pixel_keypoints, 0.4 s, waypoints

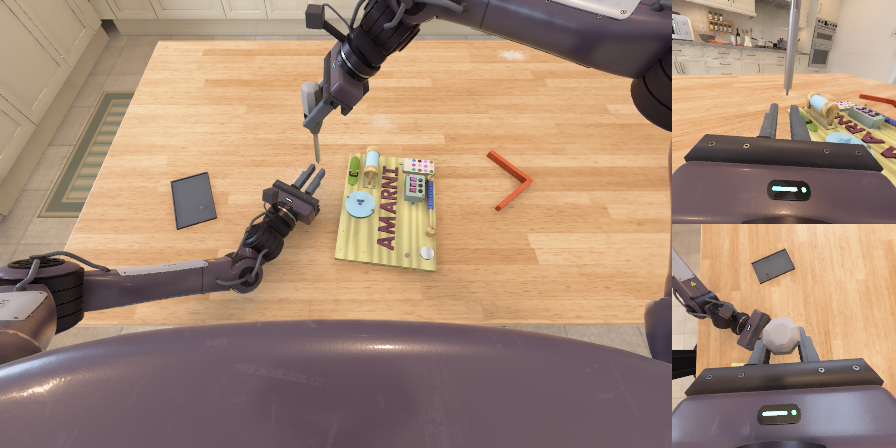R -47 -206 565, -60 37 71, 0 -89 46, 34. L -47 -122 709, 50 -77 40, 87 44 -23, 17. Base. Head 0 62. Camera 651, 0 -47 -89

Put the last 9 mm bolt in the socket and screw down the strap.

R560270518514345530513334501 L451478500 B500500500 E500499
